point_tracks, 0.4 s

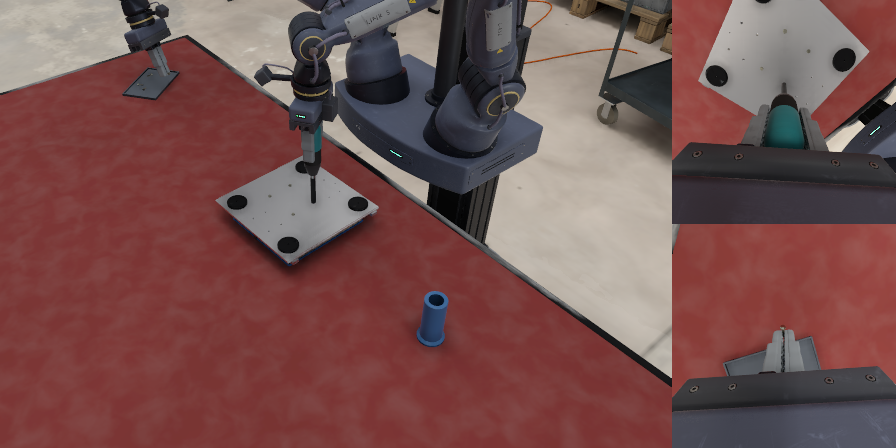R -446 -396 1646, 29 84 47, -44 55 -71, 2. L -44 -141 1198, 0 74 67, 29 -64 71, 35. Base. Camera 872, 0 -74 -67
0: (142.8, 24.7, 1.590)
1: (165.3, 68.6, 1.654)
2: (160.1, 71.7, 1.638)
10: (310.4, 92.1, 1.117)
11: (316.3, 140.1, 1.217)
12: (307.0, 156.3, 1.178)
base: (0.000, 0.000, 0.000)

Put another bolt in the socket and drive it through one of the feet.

0: (149.2, 36.1, 1.552)
1: (176.8, 79.7, 1.599)
2: (171.5, 82.6, 1.585)
10: (310.4, 93.6, 1.120)
11: (313.7, 146.5, 1.208)
12: (310.1, 152.7, 1.193)
